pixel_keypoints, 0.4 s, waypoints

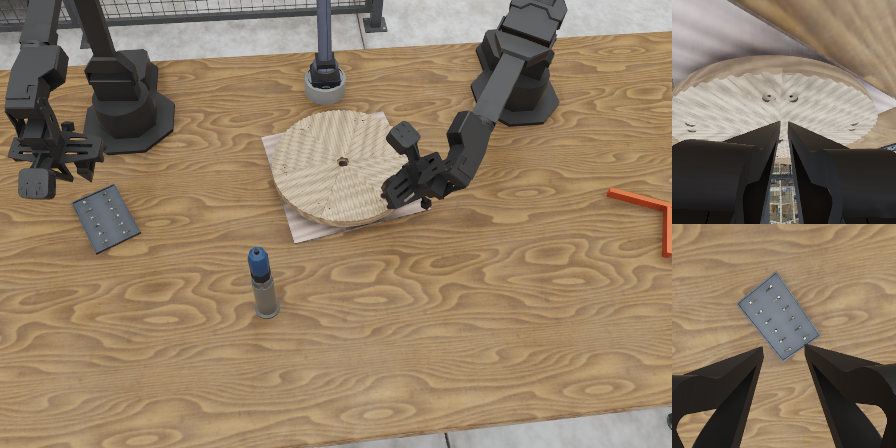R -473 -84 1026, -1 47 88, 100 0 1, 34. L 102 -76 1131, -52 6 85, -71 53 -47, 6. Camera 1744, 2 -55 -84

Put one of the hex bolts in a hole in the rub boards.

R216372500230430500259431500 L587431498543448497554436500
